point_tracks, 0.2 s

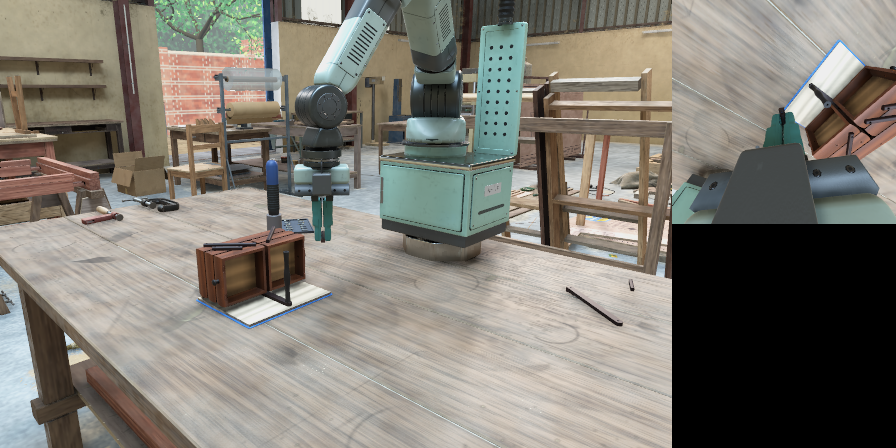R -24 16 891, 1 97 25, -100 2 -2, 6. Camera 389, -1 -97 -26
0: (320.7, 166.0, 0.861)
1: (329.2, 231.8, 0.892)
2: (314.6, 232.1, 0.891)

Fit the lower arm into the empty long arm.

0: (302.6, 157.9, 0.892)
1: (310.8, 221.6, 0.923)
2: (298.0, 221.8, 0.923)
